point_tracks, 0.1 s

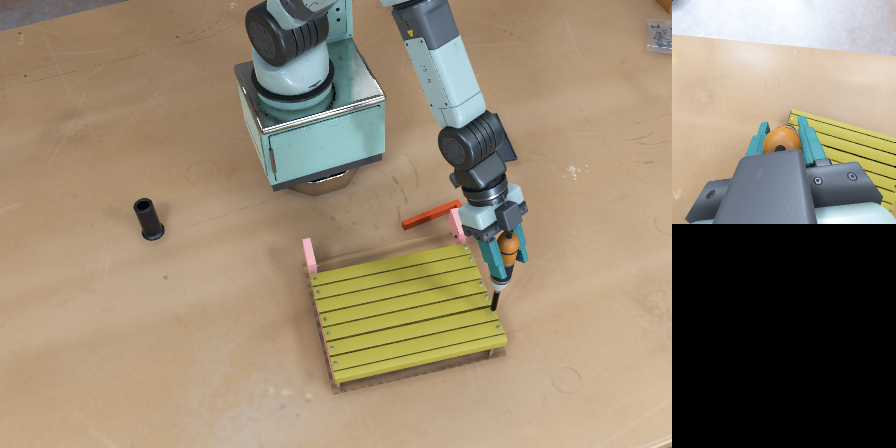R 277 61 1193, 35 84 42, -79 50 -35, 39. Camera 1219, -5 -62 -78
0: (487.6, 197.2, 1.142)
1: (520.1, 251.4, 1.203)
2: (494.2, 270.6, 1.182)

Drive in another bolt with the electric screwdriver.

0: (487.6, 198.9, 1.147)
1: (517.9, 254.3, 1.206)
2: (496.2, 270.4, 1.188)
